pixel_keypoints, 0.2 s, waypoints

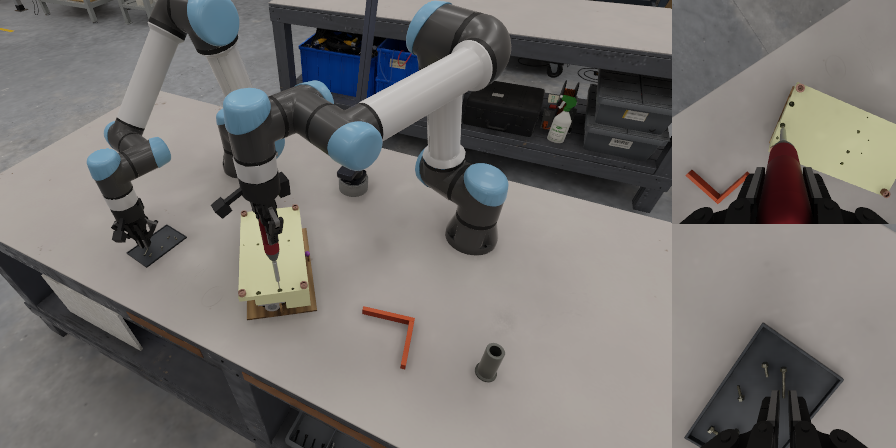R -565 48 1223, 3 72 69, -100 2 2, 8. L -141 11 873, 2 72 70, -51 -59 62, 34. Camera 911, -2 -72 -69

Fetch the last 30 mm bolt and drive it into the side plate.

R292479502314524502302524502 L425440500428498497436517504
